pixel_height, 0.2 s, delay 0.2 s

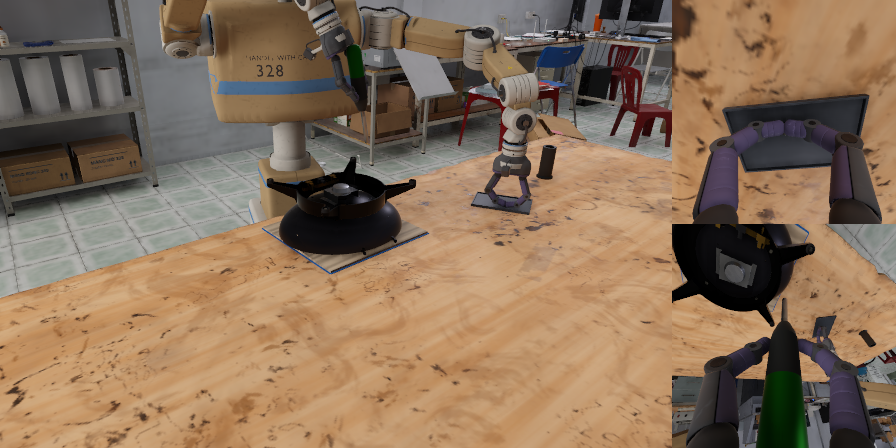R 51 230 1171, 43 90 -9, 47 -14 87, 26, tips 0 -22 146, 0 21 146. L 446 541 1223, 0 100 0, -89 0 46, 0, tips 0 7 130, 0 -6 131. Base. Camera 542, 0 43 90, 100 0 0

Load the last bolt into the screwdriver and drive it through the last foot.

R358091314500500500485t500528487i500461479 L505204008t500493495i500512492
